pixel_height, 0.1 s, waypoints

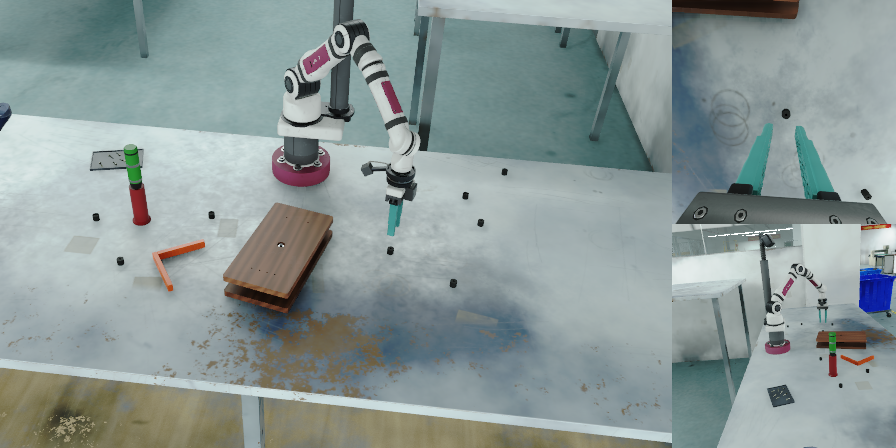R 187 1101 1405, -1 100 0, 37 0 93, 30. Camera 1191, 2 62 79, 100 -4 0

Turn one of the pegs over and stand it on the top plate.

R396228084499496499500
